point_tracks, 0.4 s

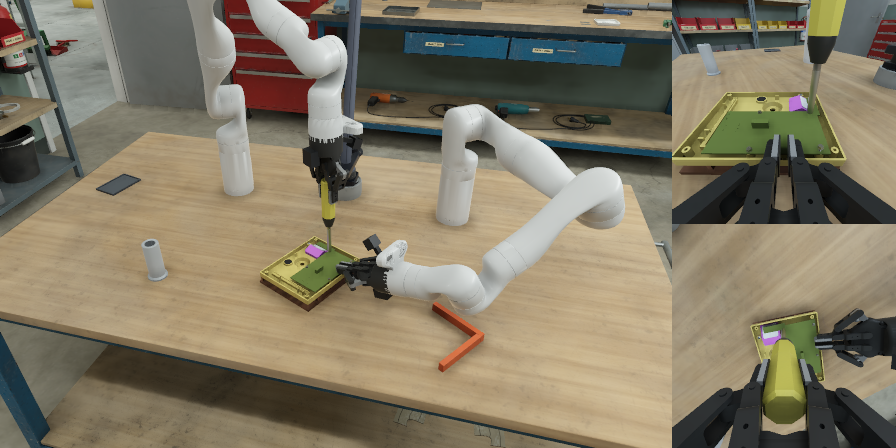R -19 -77 1207, 3 83 56, 61 43 -67, 30. L 25 104 1218, -73 -8 68, 65 -42 63, 8. Camera 812, -1 -83 -55
0: (325.2, 142.6, 1.140)
1: (320.6, 185.8, 1.224)
2: (333.6, 194.1, 1.190)
10: (386.4, 275.2, 1.136)
11: (349.5, 264.7, 1.227)
12: (342.0, 270.3, 1.209)

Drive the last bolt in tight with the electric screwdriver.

0: (324.7, 144.9, 1.143)
1: (321.6, 188.7, 1.224)
2: (332.1, 195.4, 1.196)
10: (386.4, 276.3, 1.138)
11: (349.9, 266.1, 1.230)
12: (342.1, 272.0, 1.211)
